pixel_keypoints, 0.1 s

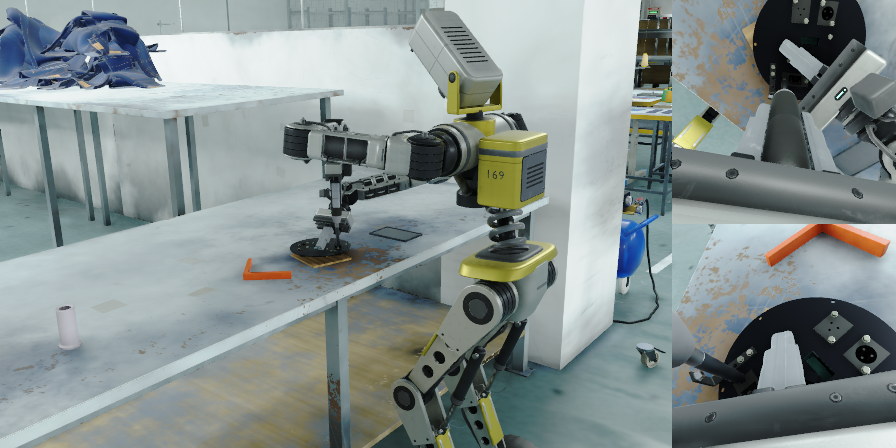R -45 62 2012, -39 76 -53, -87 -11 48, 0. L 3 -65 1971, 4 96 28, 14 -28 95, 30. Base. Camera 649, -3 -96 -27

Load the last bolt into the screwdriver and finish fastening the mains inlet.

R500486500488531499480530501 L499406500501464498500469503 B500500500
